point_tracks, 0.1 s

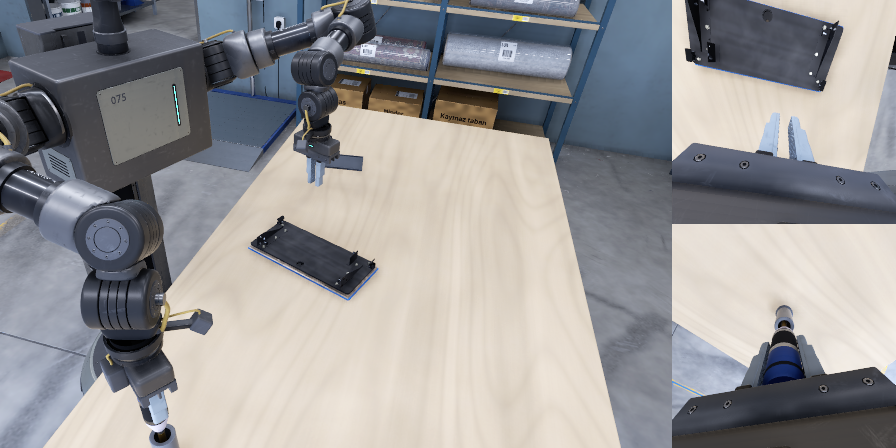R -263 256 691, -6 81 59, 64 48 -60, 35. L -54 -115 1246, -6 81 59, -82 -38 44, 14. Base. Camera 1575, 6 -81 -59
0: (136.6, 346.6, 0.620)
1: (144.2, 388.1, 0.707)
2: (160.1, 415.4, 0.674)
10: (315.8, 136.1, 1.175)
11: (309.0, 176.3, 1.253)
12: (319.5, 180.7, 1.238)
base: (0.000, 0.000, 0.000)

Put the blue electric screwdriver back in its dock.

0: (138.9, 354.7, 0.630)
1: (147.5, 397.1, 0.714)
2: (160.4, 419.4, 0.686)
10: (315.8, 136.0, 1.176)
11: (309.0, 176.2, 1.253)
12: (319.4, 180.6, 1.239)
